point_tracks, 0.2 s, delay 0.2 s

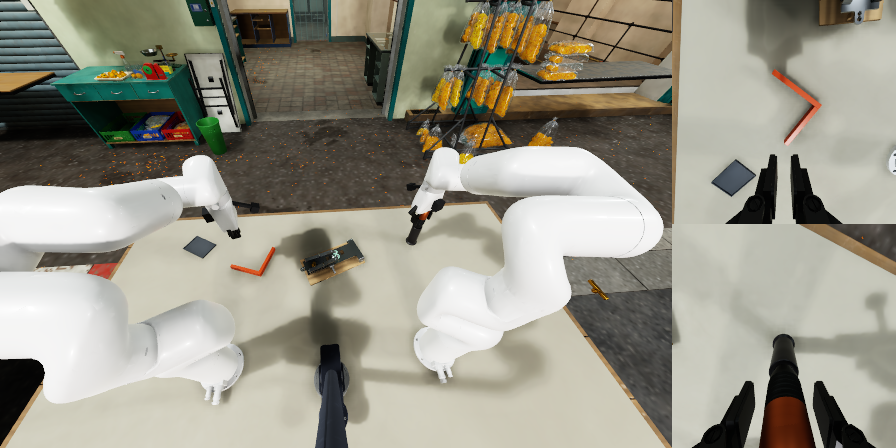R 334 -29 876, 1 66 75, 89 -35 29, 58. L -354 25 779, 0 65 76, 35 71 -61, 13. Camera 805, 0 -65 -76
0: (430.0, 192.3, 0.786)
1: (412.6, 219.1, 0.865)
2: (428.1, 212.3, 0.888)
10: (219.8, 205.5, 0.688)
11: (233.6, 233.6, 0.769)
12: (232.9, 226.7, 0.789)

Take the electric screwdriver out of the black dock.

0: (430.0, 192.3, 0.786)
1: (416.4, 217.4, 0.870)
2: (424.4, 213.9, 0.882)
10: (219.8, 205.5, 0.688)
11: (233.6, 233.6, 0.769)
12: (232.8, 226.7, 0.789)
